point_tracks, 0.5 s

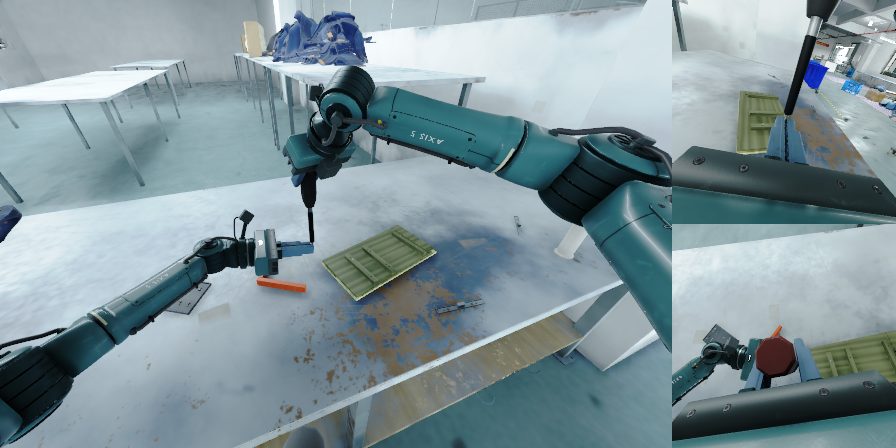R -62 -93 509, -37 32 87, 82 -32 47, 30. L -66 56 598, 96 -5 29, 27 54 -80, 2. Base. Camera 1279, 0 -82 -57
0: (324.0, 140.5, 0.405)
1: (293.2, 179.5, 0.498)
2: (314.9, 173.7, 0.521)
10: (253.9, 251.0, 0.564)
11: (308.0, 249.6, 0.590)
12: (306.4, 243.9, 0.607)
base: (0.000, 0.000, 0.000)

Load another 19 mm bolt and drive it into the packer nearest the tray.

0: (324.1, 140.1, 0.404)
1: (299.8, 177.4, 0.504)
2: (308.7, 175.1, 0.513)
10: (253.2, 247.9, 0.558)
11: (308.0, 247.0, 0.583)
12: (306.2, 241.4, 0.602)
